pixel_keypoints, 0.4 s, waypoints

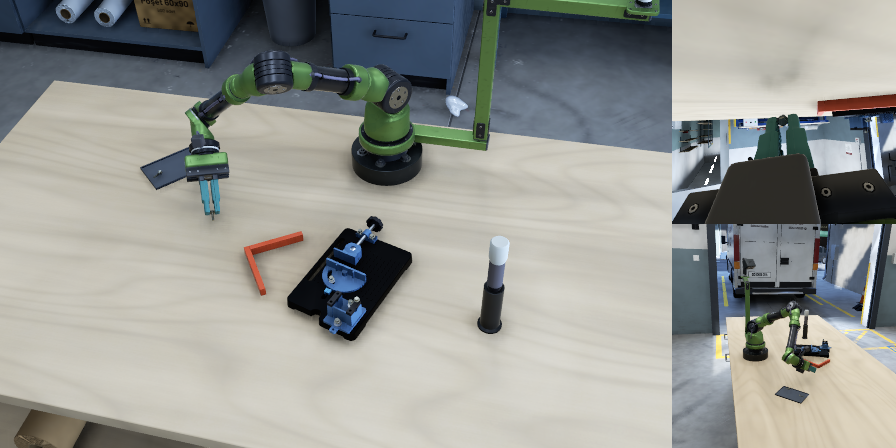R -277 -35 1830, 15 96 -22, 98 -11 19, 11. Camera 1287, -5 -71 -70

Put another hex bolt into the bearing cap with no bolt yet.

R402419443402502461411501463
